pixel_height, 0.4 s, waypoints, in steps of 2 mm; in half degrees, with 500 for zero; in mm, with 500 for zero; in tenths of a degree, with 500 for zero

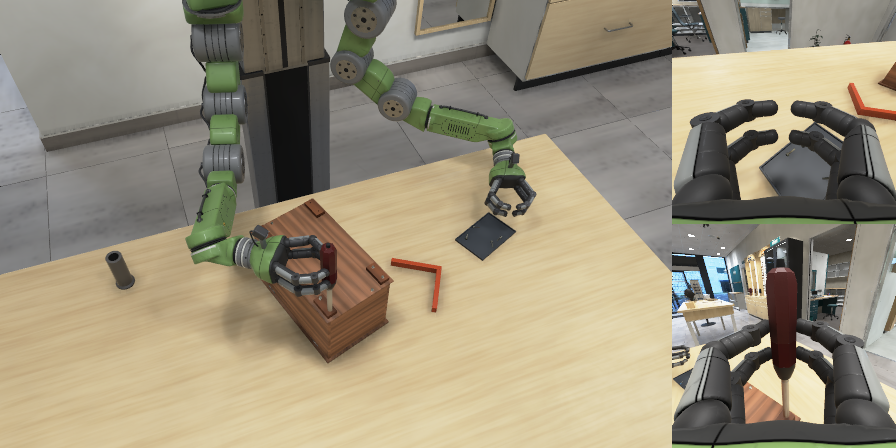R -14 890 643, 95 -8 -30, -30 2 -95, 23, tips 18 -20 145, 18 19 145, -18 19 145, -18 -20 145. L 468 1127 997, 0 25 -97, -100 0 0, 12, tips 18 14 131, 18 -14 131, -18 -14 131, -18 14 131. Base. Camera 1988, 0 76 65, 100 0 0

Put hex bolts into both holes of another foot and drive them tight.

R325272545501500501485t500523489i498466482m498466482r500534482 L511213430500500500499t500500500i500500500m500500500r500500500
